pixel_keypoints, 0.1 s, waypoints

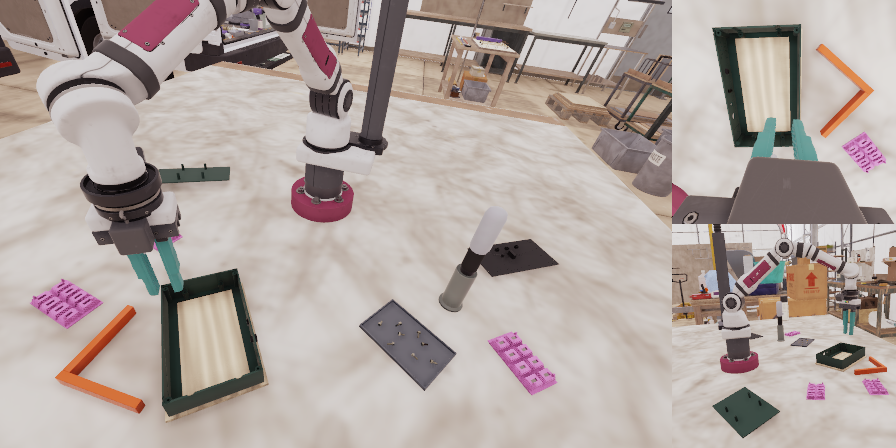R -236 82 427, -9 76 64, -95 12 -27, 18. Camera 1258, 10 -78 -62

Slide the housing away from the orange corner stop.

R295548546336631536305642530
